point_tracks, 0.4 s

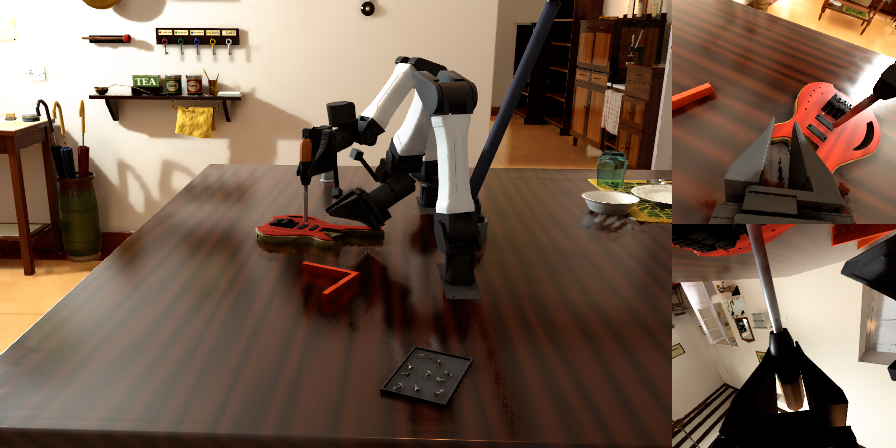R -75 -123 1630, -52 34 -78, 85 16 -50, 29. L -10 -32 1571, -83 55 -7, -24 -25 94, 24. Camera 1262, 1 -96 -28
0: (330.2, 159.3, 1.724)
1: (295.7, 171.2, 1.642)
2: (312.6, 173.6, 1.618)
10: (373.5, 181.2, 1.579)
11: (328.6, 207.0, 1.591)
12: (333.0, 211.4, 1.550)

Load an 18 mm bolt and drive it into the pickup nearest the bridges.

0: (330.8, 159.3, 1.725)
1: (298.0, 171.4, 1.640)
2: (311.5, 173.3, 1.621)
10: (373.4, 181.3, 1.579)
11: (328.5, 207.1, 1.592)
12: (333.0, 211.4, 1.550)
